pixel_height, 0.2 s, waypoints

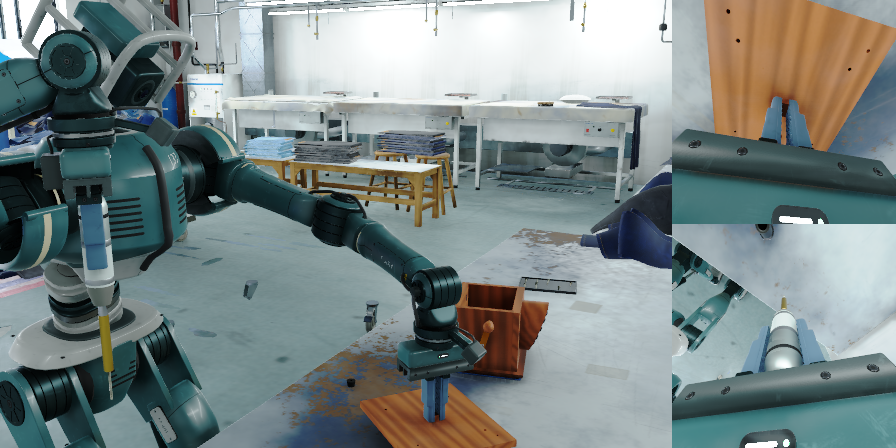R -270 213 750, 1 100 0, 31 0 -95, 32. L 147 559 1014, 0 100 0, -94 0 -35, 7. Base. Camera 623, 0 24 97, 100 2 0

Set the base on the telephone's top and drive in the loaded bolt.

R096251412500500500469 L431386100499500500493 B500500500
